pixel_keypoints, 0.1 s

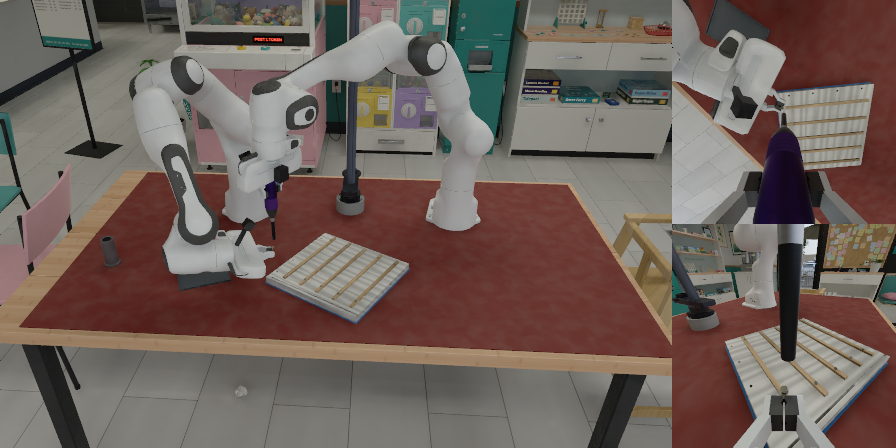R -189 79 1553, 92 -5 38, 36 48 -80, 2. L -172 -89 1452, -3 84 54, 64 -40 65, 35. Camera 973, 0 -86 -51

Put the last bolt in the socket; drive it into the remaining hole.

R390545500432538498434542502 L432391504439447502427456506
